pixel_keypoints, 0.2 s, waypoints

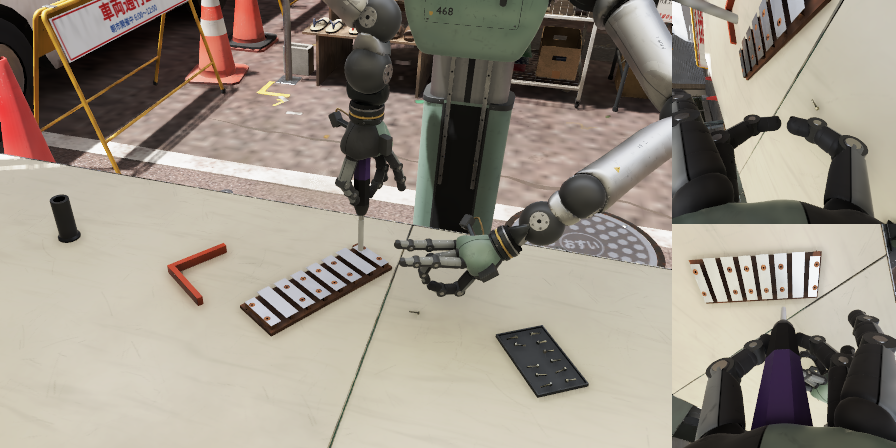R 49 -56 1143, -1 83 56, 74 -36 56, 22, tips 0 -21 144, 23 77 145, 0 18 145, -23 78 145. L 165 112 1156, -81 48 33, 57 56 60, 5, tips 0 12 129, 23 -100 131, 0 -11 130, -23 -102 129. Base. Camera 808, 1 -83 -56

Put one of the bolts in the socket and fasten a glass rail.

R506355518500448520510440513t500524489i500500500m500465480r500500500 L634531493590596497578580505t500500500i500497498m500500500r500500500 B500500500
